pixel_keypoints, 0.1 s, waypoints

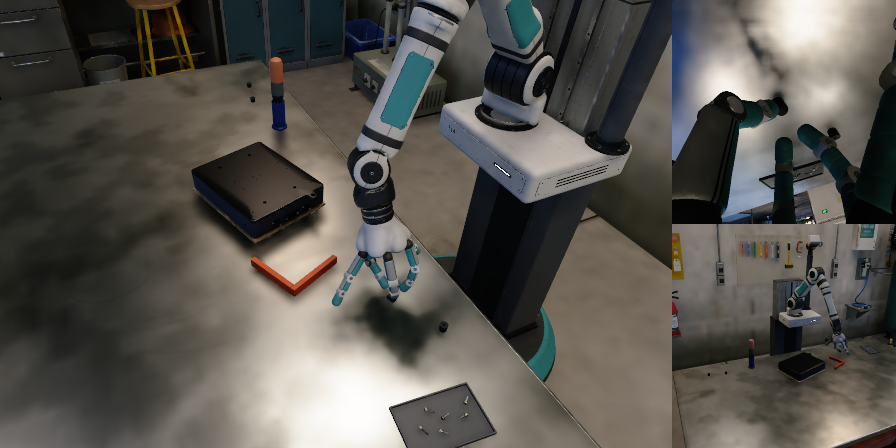R 112 122 986, 21 89 39, 61 19 -77, 28, tips 0 -22 147, 112 -36 129, 13 17 147, -13 18 147, -112 -36 130. Base. Camera 773, 2 -76 -65

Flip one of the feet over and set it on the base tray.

R550505465553583468570593466t500500500i499500501m500500500r500500500l500500500 B500500500
